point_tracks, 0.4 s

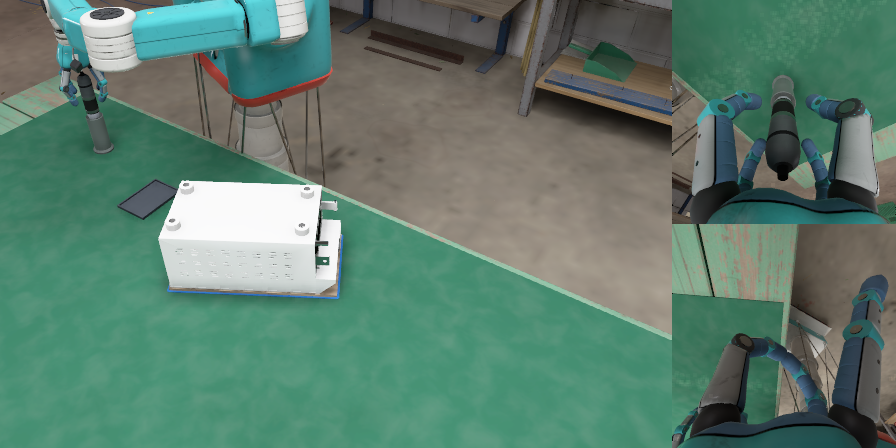R -682 -515 1588, 0 75 66, 97 -17 19, 0, tips 0 -5 111, 91 0 113, 0 5 110, -94 0 111. L -567 -298 1397, -1 76 65, -42 59 -69, 66, tips 0 40 123, 40 0 123, 0 -40 123, -40 0 123. Base. Camera 848, 0 -75 -66
0: (57.4, -23.1, 1.509)
1: (67.3, 24.5, 1.586)
2: (75.4, 23.6, 1.589)
3: (0.000, -0.005, 0.111)
4: (0.091, 0.000, 0.113)
5: (0.000, 0.005, 0.110)
6: (-0.094, 0.000, 0.111)
10: (71.9, 41.9, 1.320)
11: (72.7, 100.5, 1.368)
12: (99.0, 84.0, 1.427)
13: (0.000, 0.040, 0.123)
14: (0.040, 0.000, 0.123)
15: (0.000, -0.040, 0.123)
16: (-0.040, 0.000, 0.123)
base: (0.000, 0.000, 0.000)

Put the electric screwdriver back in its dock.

0: (57.4, -23.1, 1.509)
1: (67.3, 24.5, 1.586)
2: (75.4, 23.6, 1.590)
4: (0.095, 0.000, 0.110)
6: (-0.095, 0.000, 0.110)
10: (63.3, 13.6, 1.279)
11: (64.6, 75.0, 1.327)
12: (92.0, 59.1, 1.386)
16: (-0.039, 0.000, 0.123)
